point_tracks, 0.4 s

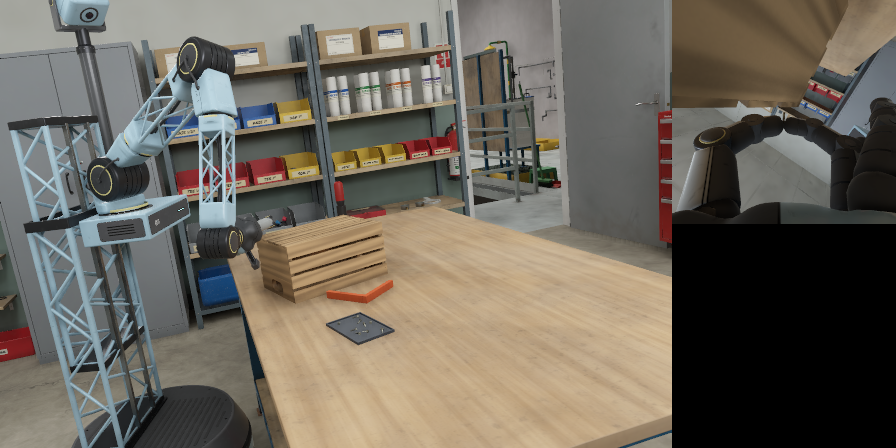R -234 16 1588, 20 -11 97, -87 43 22, 0, tips 0 -13 158, 30 114 165, 0 10 160, -30 114 165. Base. Camera 1250, -13 -97 -20
0: (240.7, 233.5, 1.471)
1: (258.5, 226.9, 1.586)
2: (252.8, 229.8, 1.591)
3: (0.000, -0.013, 0.158)
4: (0.030, 0.114, 0.165)
5: (0.000, 0.010, 0.160)
6: (-0.030, 0.114, 0.165)
base: (0.000, 0.000, 0.000)

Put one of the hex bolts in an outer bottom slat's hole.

0: (240.9, 234.6, 1.475)
1: (258.6, 227.7, 1.589)
2: (252.9, 230.6, 1.594)
3: (0.000, -0.012, 0.157)
4: (0.030, 0.115, 0.165)
5: (0.000, 0.009, 0.159)
